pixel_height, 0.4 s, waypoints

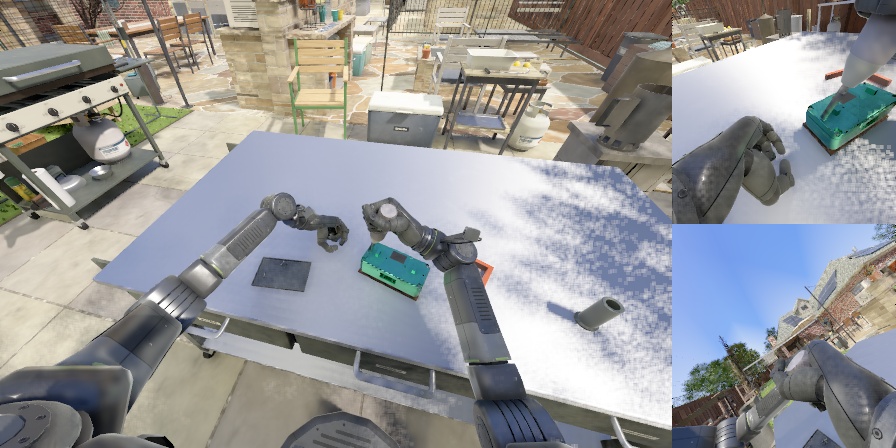R 40 354 361, -96 -7 -28, -22 -45 87, 0, tips 37 65 102, 19 34 73, 5 33 73, -9 28 70, -21 27 69. L 1 567 464, 36 87 -34, -69 0 -72, 1, tips 17 -35 106, 18 -59 108, 7 -43 74, -10 -40 66, -21 -39 60. Base. Head 14 41. Camera 597, -1 71 71, 100 1 0

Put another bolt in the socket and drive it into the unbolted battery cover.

R360226238508500502500t497508495i501511481m499509481r499514480l499511477 L338247030501500500499t500500500i500500500m500500500r500500500l500500500 B500500500 E499500
